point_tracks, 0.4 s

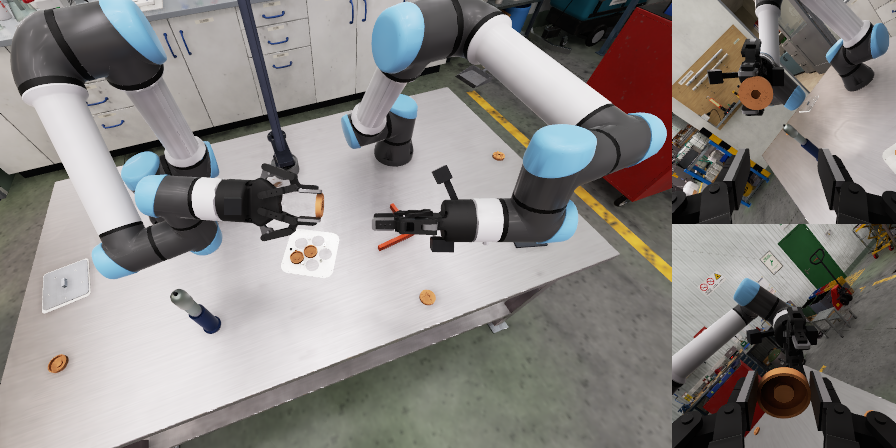R -49 -33 527, 99 7 -9, -5 99 16, 42. L 88 -5 556, -99 1 17, 17 -16 97, 55. Camera 829, -4 -58 -81
0: (239.4, 199.9, 0.537)
1: (307.3, 186.1, 0.522)
2: (305.9, 221.8, 0.532)
10: (452.9, 219.9, 0.535)
11: (383.9, 217.4, 0.592)
12: (383.3, 223.7, 0.519)

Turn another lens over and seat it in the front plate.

0: (248.0, 201.5, 0.575)
1: (313.2, 199.2, 0.578)
2: (308.8, 225.2, 0.582)
10: (461.7, 225.2, 0.549)
11: (400.0, 231.9, 0.632)
12: (392.5, 240.3, 0.564)
